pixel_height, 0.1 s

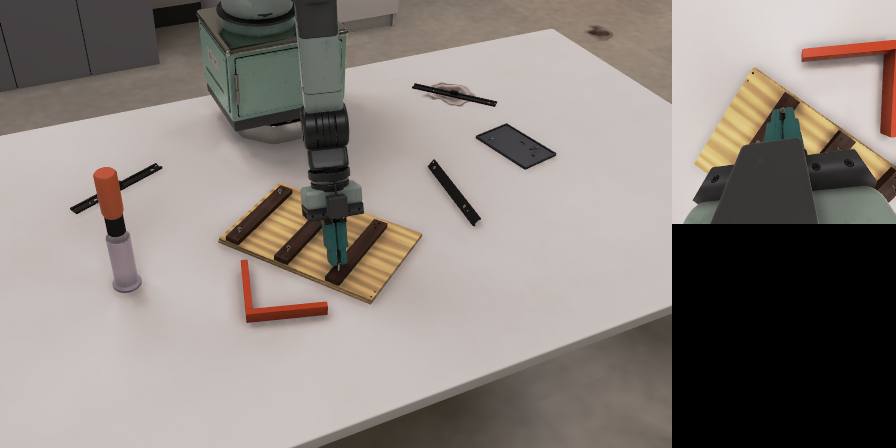R 21 843 963, 11 92 -39, -96 0 -27, 6. Camera 884, 1 63 78, 100 -2 0

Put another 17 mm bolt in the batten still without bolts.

R336256039500500500494
